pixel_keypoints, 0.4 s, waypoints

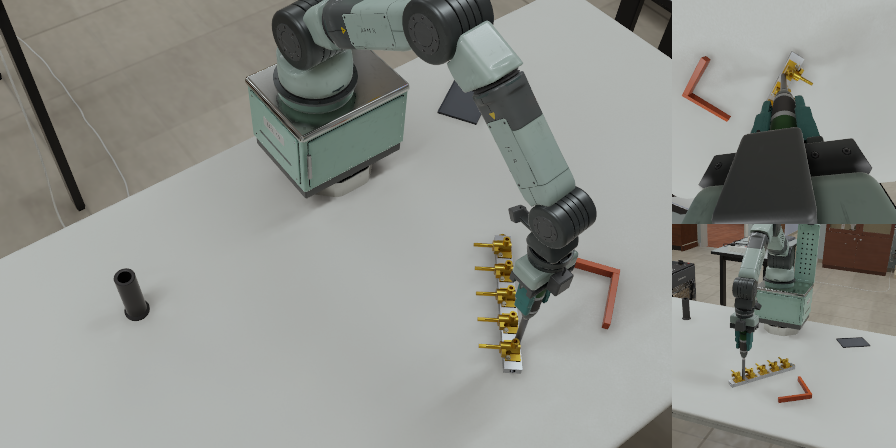R 329 126 1304, 0 61 79, -82 45 -35, 32. Camera 1276, 0 -61 -79

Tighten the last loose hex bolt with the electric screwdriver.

R708552504701603503683622506
